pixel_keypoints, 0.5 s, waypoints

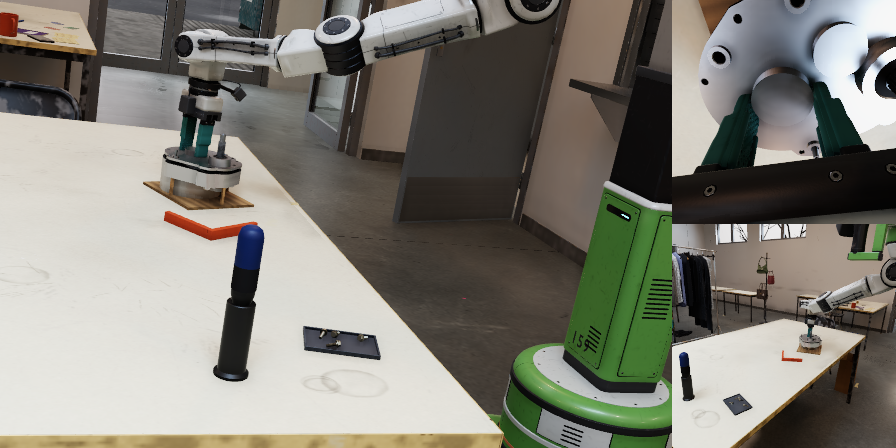R -314 -167 2061, -20 95 24, 67 31 -68, 48. Base. Camera 553, 17 -95 -27

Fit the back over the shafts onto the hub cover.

R367304500350379499366389502
